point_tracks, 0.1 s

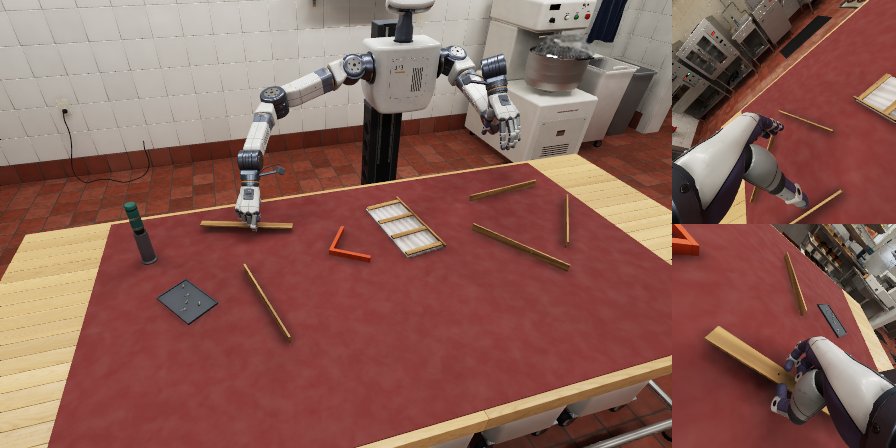R -271 8 1374, 0 80 59, -2 59 -80, 11, tips 18 29 106, 18 65 108, 6 45 62, -10 43 56, -22 42 51. L 515 -278 1316, 1 80 59, -27 -57 78, 96, tips 15 12 123, 21 -106 124, 4 -106 125, -13 -107 122, -28 -104 102. Base. Camera 833, 0 -81 -59
0: (251.0, 195.6, 1.302)
1: (256.1, 222.8, 1.386)
2: (254.5, 228.2, 1.362)
3: (0.018, 0.029, 0.106)
4: (0.018, 0.065, 0.108)
5: (0.006, 0.045, 0.062)
6: (-0.010, 0.043, 0.056)
7: (-0.022, 0.042, 0.051)
10: (502.2, 101.3, 1.245)
11: (483.5, 130.5, 1.361)
12: (503.9, 145.0, 1.271)
13: (0.015, 0.012, 0.123)
14: (0.021, -0.106, 0.124)
15: (0.004, -0.106, 0.125)
16: (-0.013, -0.107, 0.122)
17: (-0.028, -0.104, 0.102)
base: (0.000, 0.000, 0.000)

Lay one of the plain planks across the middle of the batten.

0: (250.6, 192.6, 1.296)
1: (255.5, 221.0, 1.375)
2: (254.5, 224.5, 1.359)
3: (0.018, 0.036, 0.104)
4: (0.019, 0.059, 0.105)
5: (0.006, 0.045, 0.063)
6: (-0.010, 0.042, 0.056)
7: (-0.021, 0.042, 0.050)
10: (502.2, 101.3, 1.245)
11: (483.5, 130.6, 1.361)
12: (503.9, 145.1, 1.271)
